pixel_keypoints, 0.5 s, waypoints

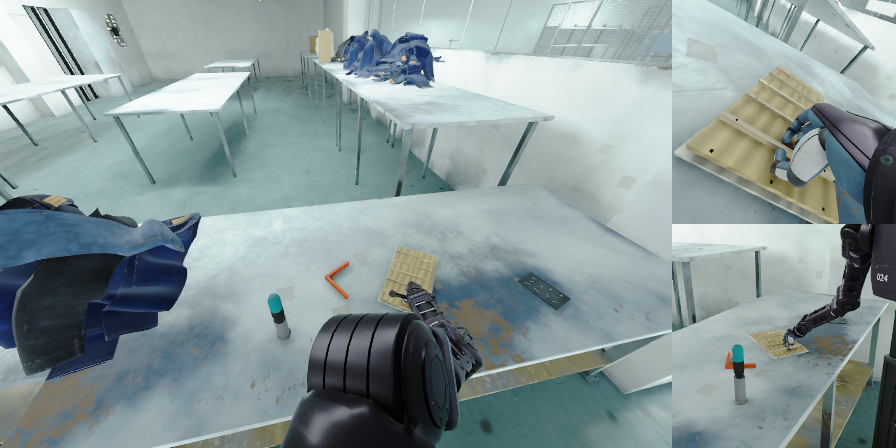R 263 278 883, -13 64 76, 46 -64 62, 4, tips 15 27 90, 15 51 91, 6 37 57, -8 34 51, -18 34 46. Base. Head -70 39. Camera 788, 0 -78 -63

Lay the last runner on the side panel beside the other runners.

R580582487566610484569598493t500500500i500500501m500500503r500500500l500500501 B500500500 E500500
